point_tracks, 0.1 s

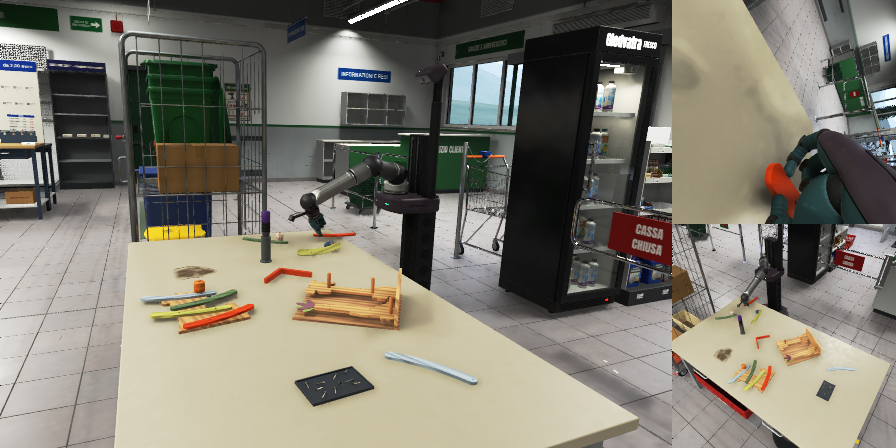R -75 57 2264, 42 85 31, -22 -23 95, 12, tips 19 28 107, 19 64 108, 6 45 63, -10 43 56, -22 42 51. Base. Camera 573, 3 -98 -22
0: (308.7, 213.6, 2.227)
1: (320.3, 235.7, 2.249)
2: (319.0, 234.0, 2.279)
3: (0.019, 0.028, 0.107)
4: (0.019, 0.064, 0.108)
5: (0.006, 0.045, 0.063)
6: (-0.010, 0.043, 0.056)
7: (-0.022, 0.042, 0.051)
base: (0.000, 0.000, 0.000)

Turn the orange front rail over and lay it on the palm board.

0: (308.8, 209.9, 2.222)
1: (320.2, 231.7, 2.250)
2: (319.4, 230.7, 2.269)
3: (0.019, 0.041, 0.101)
4: (0.021, 0.051, 0.101)
6: (-0.010, 0.043, 0.055)
7: (-0.021, 0.042, 0.051)
